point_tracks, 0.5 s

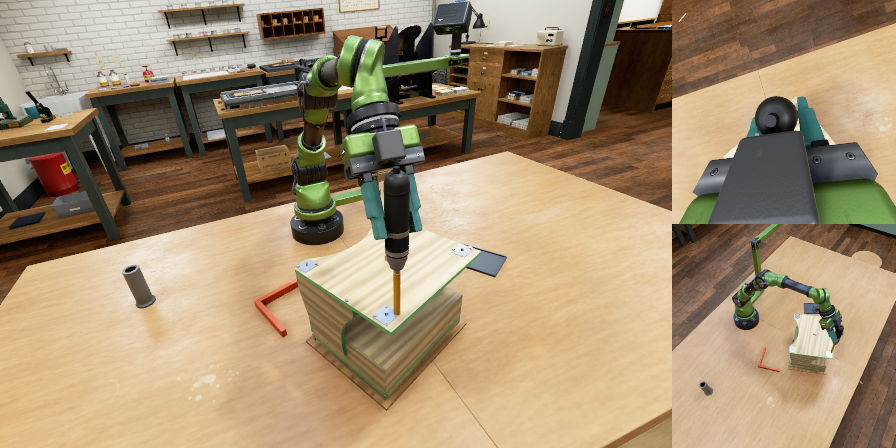R 78 3 455, 21 98 -3, -97 20 -15, 36. Camera 1350, -9 -86 -50
0: (376.1, 135.8, 0.459)
1: (415.8, 221.4, 0.459)
2: (374.9, 230.0, 0.451)

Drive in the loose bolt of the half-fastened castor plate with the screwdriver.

0: (377.2, 141.9, 0.461)
1: (412.7, 228.0, 0.461)
2: (379.2, 235.0, 0.454)
